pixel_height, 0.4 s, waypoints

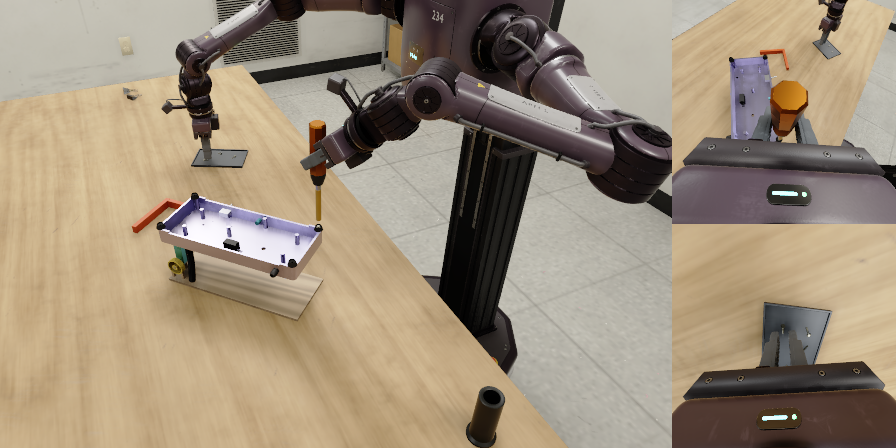R -369 754 1341, 0 100 0, -16 0 99, 13. L -38 483 837, -61 64 46, 60 0 80, 29. Base. Camera 782, 0 60 80, 100 0 0

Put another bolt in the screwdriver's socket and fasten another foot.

R207154023500500501496 L314154307500500500491 B500500500
